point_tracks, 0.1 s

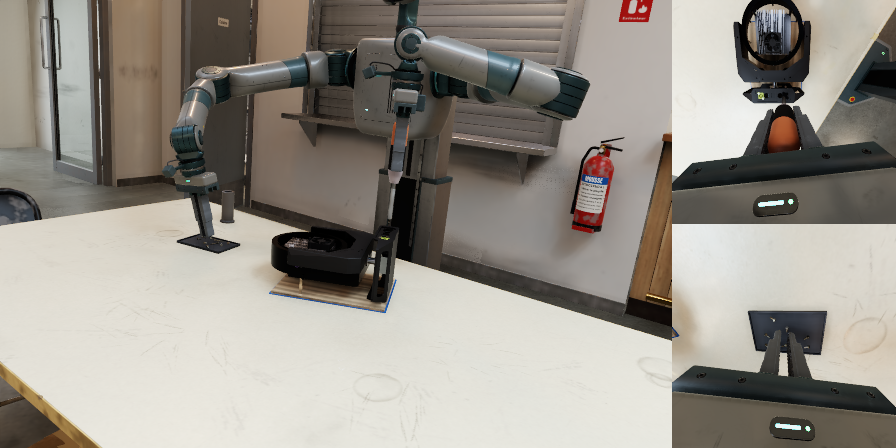R -358 20 1501, 13 94 31, -78 -10 62, 12. L 137 -134 1220, -9 96 26, 8 -25 96, 35. Base. Camera 475, 8 -96 -26
0: (196.8, 188.8, 1.463)
1: (209.6, 230.9, 1.491)
2: (202.3, 229.7, 1.510)
10: (402.1, 109.6, 1.189)
11: (395.2, 161.9, 1.247)
12: (395.9, 165.4, 1.194)
base: (0.000, 0.000, 0.000)

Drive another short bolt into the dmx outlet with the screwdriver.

0: (197.1, 191.4, 1.467)
1: (209.9, 233.4, 1.495)
2: (202.6, 232.2, 1.514)
10: (402.2, 109.1, 1.189)
11: (395.3, 161.7, 1.242)
12: (395.9, 164.6, 1.198)
